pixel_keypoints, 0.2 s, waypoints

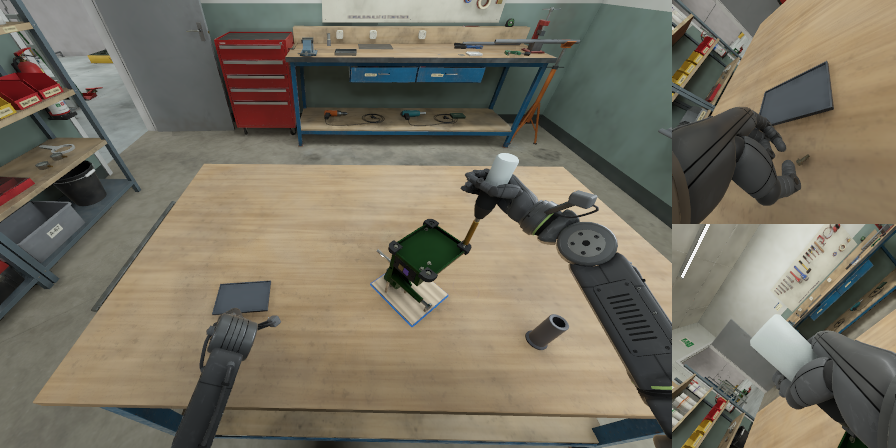R 260 -86 509, -94 -25 23, 34 -69 64, 0, tips 15 43 99, 17 45 104, 4 35 100, -10 40 103, -24 56 92. L -232 271 655, 0 72 69, 60 55 -58, 6, tips 15 -26 90, 15 -53 92, 5 -36 62, -8 -34 55, -18 -33 50. Base. Camera 671, 0 -72 -69

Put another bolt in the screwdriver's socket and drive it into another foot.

R700453498631437500631428500t508526482i499472483m500500499r500499499l500500500 L393625500408665503406657497t500500500i500500500m500500500r500500499l500500500 B500500500
